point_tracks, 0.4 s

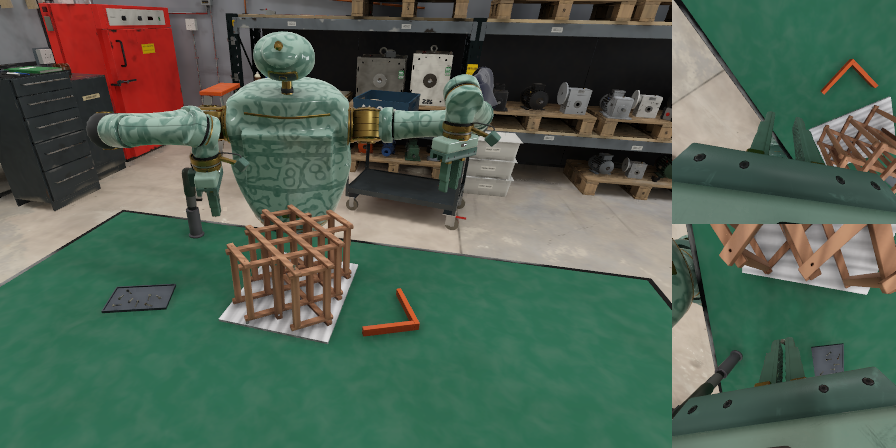R -301 -36 971, -2 81 58, 12 58 -80, 6. L 276 -95 948, -2 88 47, -82 26 -51, 26. Base. Camera 628, 2 -88 -47
0: (206.8, 165.9, 0.902)
1: (215.7, 206.0, 0.982)
2: (214.4, 211.7, 0.961)
10: (455.3, 135.7, 0.892)
11: (441.1, 186.2, 0.936)
12: (453.8, 182.3, 0.960)
base: (0.000, 0.000, 0.000)

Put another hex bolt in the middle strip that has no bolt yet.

0: (219.5, 157.1, 0.917)
1: (240.3, 195.6, 0.997)
2: (240.3, 199.6, 0.980)
10: (455.4, 135.8, 0.892)
11: (441.1, 186.2, 0.936)
12: (453.8, 182.3, 0.960)
